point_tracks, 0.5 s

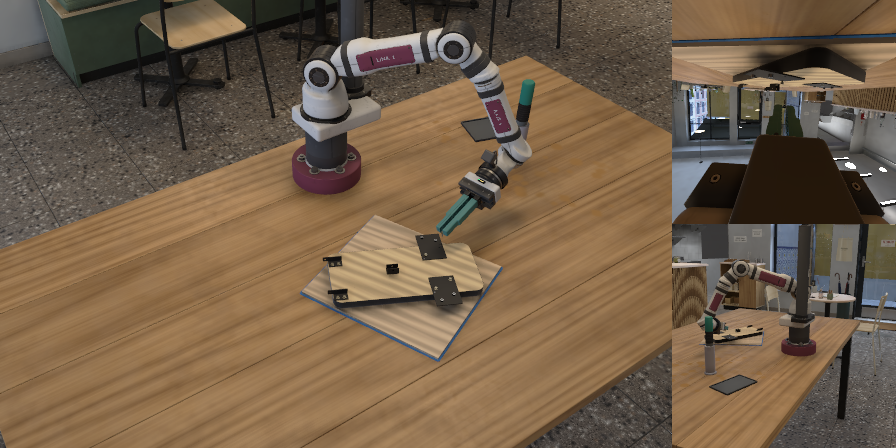R 227 8 1465, -67 68 -29, 69 45 -56, 6. Camera 1045, 0 -76 -65
0: (479.4, 188.5, 1.500)
1: (439.2, 223.9, 1.472)
2: (448.9, 229.6, 1.458)

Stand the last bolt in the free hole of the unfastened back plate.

0: (476.1, 198.8, 1.516)
1: (437.3, 235.1, 1.489)
2: (444.7, 239.6, 1.478)
